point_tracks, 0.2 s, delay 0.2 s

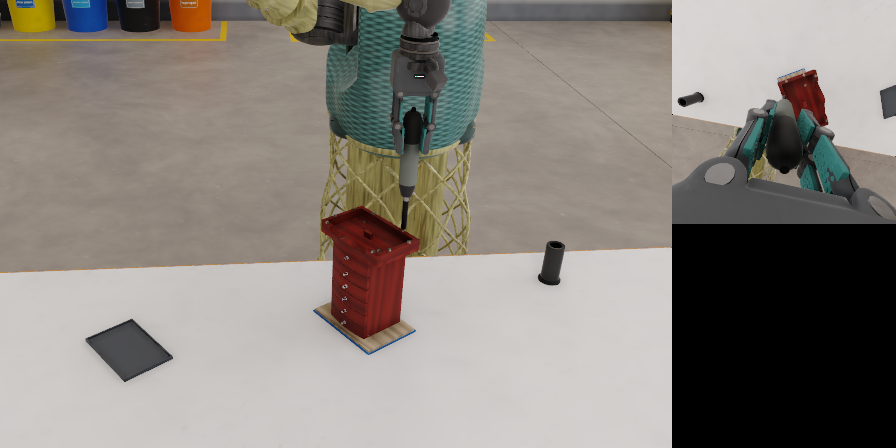R 128 -145 1233, -3 88 48, -100 -1 -5, 30. Base. Camera 854, 3 -87 -49
0: (416.2, 68.7, 1.176)
1: (424.8, 138.1, 1.234)
2: (395.6, 137.7, 1.232)
base: (0.000, 0.000, 0.000)

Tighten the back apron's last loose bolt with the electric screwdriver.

0: (415.9, 71.4, 1.177)
1: (415.6, 140.3, 1.235)
2: (404.0, 140.1, 1.234)
